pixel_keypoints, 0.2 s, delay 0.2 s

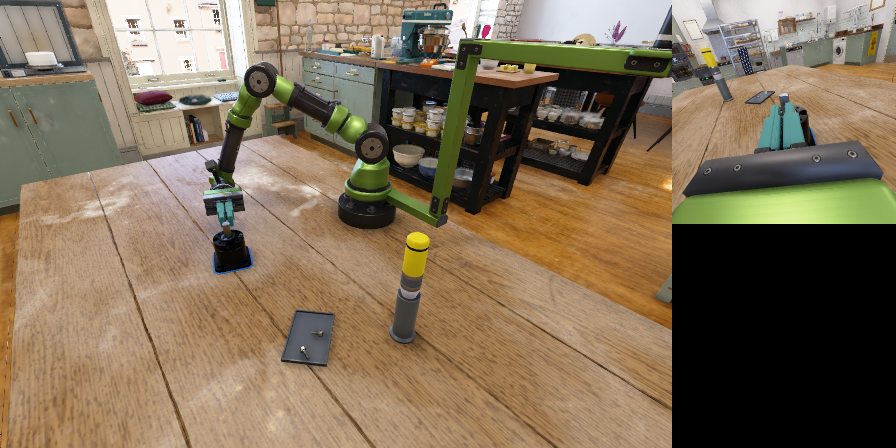R -257 -10 785, 32 50 -80, -95 15 -28, 7. Camera 494, 1 -85 -52

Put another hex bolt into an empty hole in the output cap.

R389460498396493497387495499
